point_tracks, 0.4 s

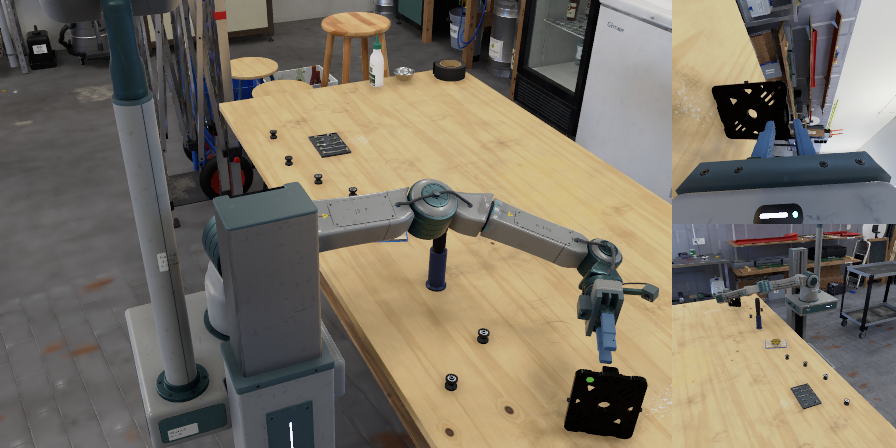R 475 221 1244, -20 66 -72, -5 -74 -67, 26. Base. Camera 1006, -1 -84 -54
0: (601.5, 298.5, 1.331)
1: (603.8, 357.4, 1.259)
2: (609.2, 341.1, 1.229)
base: (0.000, 0.000, 0.000)

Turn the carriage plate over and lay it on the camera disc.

0: (600.4, 312.1, 1.345)
1: (605.0, 365.4, 1.259)
2: (609.9, 346.2, 1.234)
